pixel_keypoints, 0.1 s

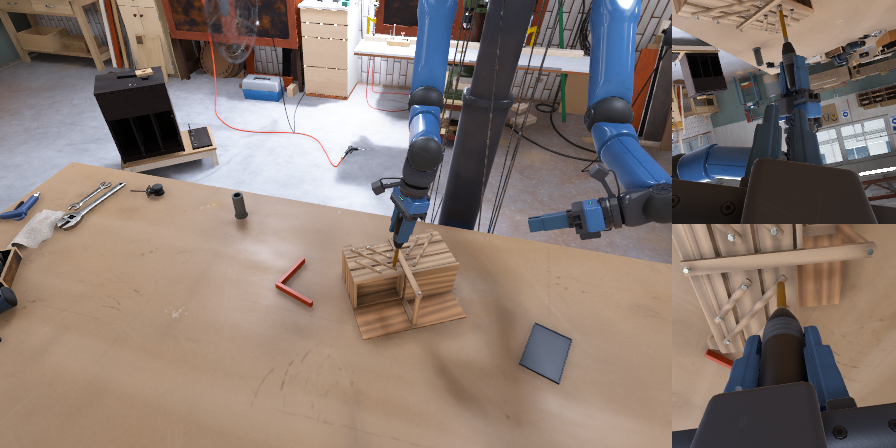R 159 22 1014, -16 78 60, 33 62 -72, 33. L 434 0 878, -83 17 52, -49 22 -85, 10. Base. Camera 948, -1 -75 -67

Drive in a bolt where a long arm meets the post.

R574455502559509491562517514 L761483500696502497697496503 B500500500
